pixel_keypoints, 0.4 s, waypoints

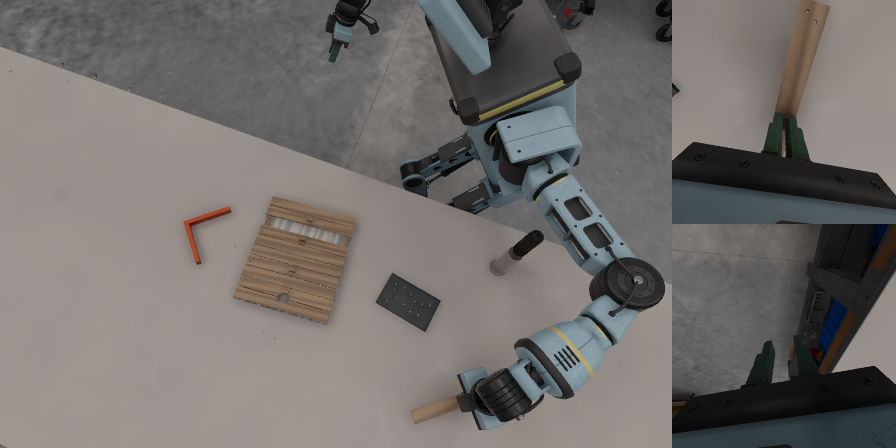R -10 -517 1225, -29 43 85, -4 89 -46, 28. L 295 400 918, -4 44 90, 28 87 -41, 7. Base. Camera 1811, 5 -43 -90

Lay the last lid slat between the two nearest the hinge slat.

R508194500 L619709529603726527603712524 B500500500
